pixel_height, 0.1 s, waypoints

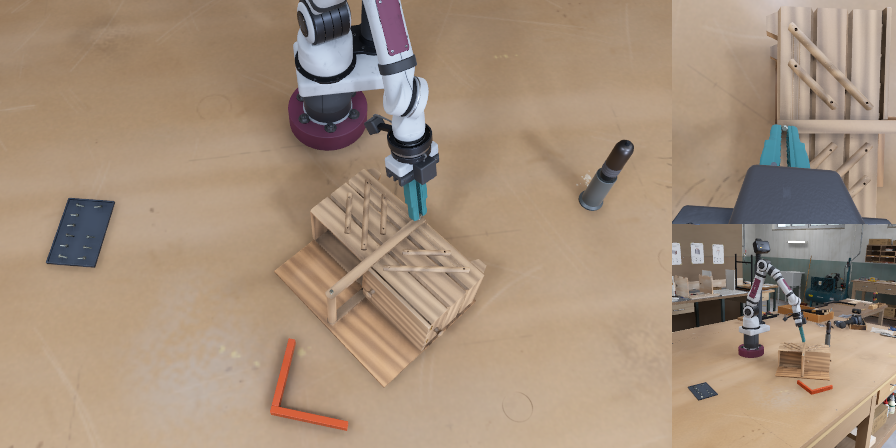R 130 940 559, 16 96 -23, -79 -2 -61, 6. Camera 1090, -1 87 49, 100 1 0

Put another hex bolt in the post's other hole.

R416210146500500500498
